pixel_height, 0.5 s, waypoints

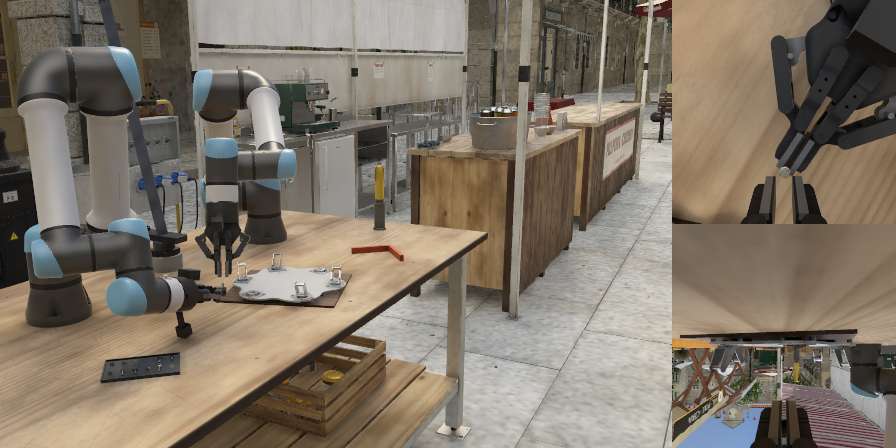R -284 500 1486, 49 25 84, -87 0 50, 3. L -271 448 1519, 0 97 -23, -100 0 -2, 12. Camera 576, 0 23 97, 100 2 0

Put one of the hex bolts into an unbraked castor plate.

R216291076500500500498 L222271113
